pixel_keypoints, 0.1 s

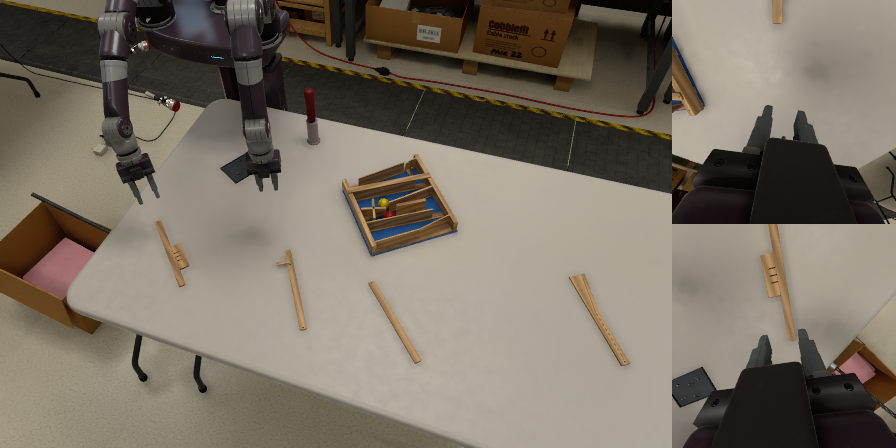R -562 -83 1645, 19 81 55, -89 38 -24, 40. L -200 -115 1627, 4 61 79, -100 8 -1, 33. Base. Camera 1372, -4 -62 -78

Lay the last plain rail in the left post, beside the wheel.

R300414511 L427407512 B500500500
